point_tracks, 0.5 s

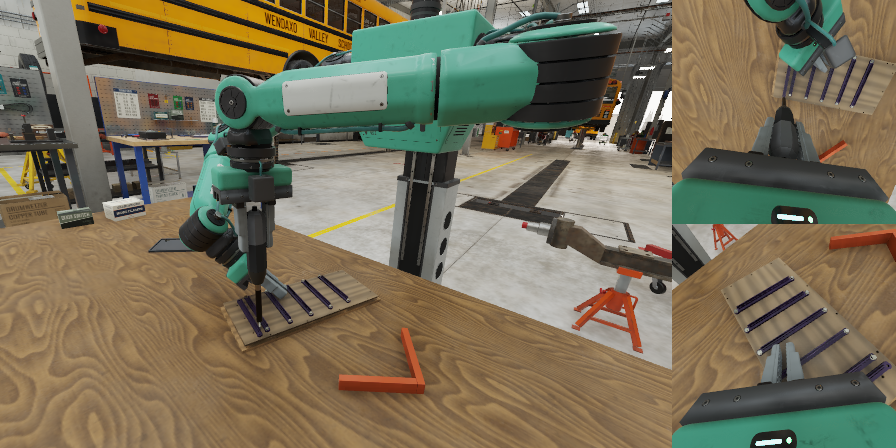R -124 148 669, 67 66 33, 14 33 -93, 8. L -131 28 491, -5 95 32, 83 -14 54, 30. Base. Camera 1155, 4 -94 -33
0: (237.4, 255.7, 0.629)
1: (279.6, 286.0, 0.682)
2: (279.1, 292.7, 0.656)
10: (251.6, 166.4, 0.452)
11: (269.3, 237.6, 0.504)
12: (239.6, 243.0, 0.477)
base: (0.000, 0.000, 0.000)

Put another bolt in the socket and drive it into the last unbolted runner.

0: (237.5, 255.8, 0.629)
1: (279.6, 286.0, 0.683)
2: (279.2, 292.9, 0.656)
10: (251.5, 171.8, 0.454)
11: (266.2, 242.7, 0.503)
12: (242.7, 247.2, 0.482)
